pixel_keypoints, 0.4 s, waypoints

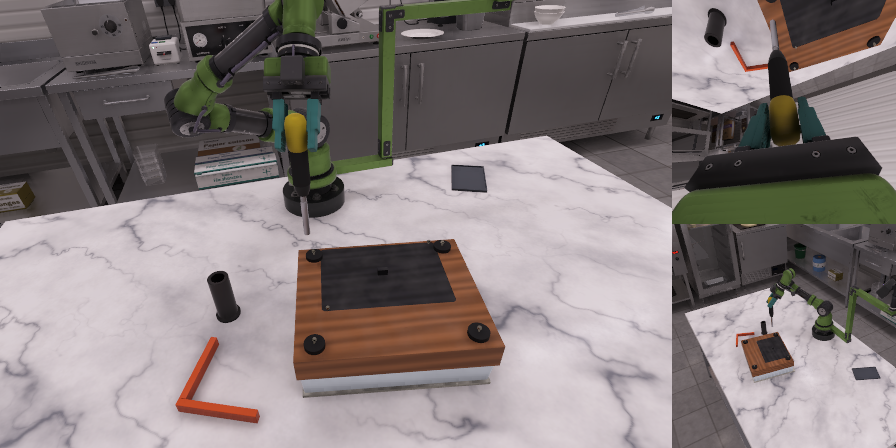R -60 -124 603, -2 100 -1, 99 2 -11, 39. Camera 592, -5 -81 -58

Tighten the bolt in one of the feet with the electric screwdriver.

R462291552452404547483401560
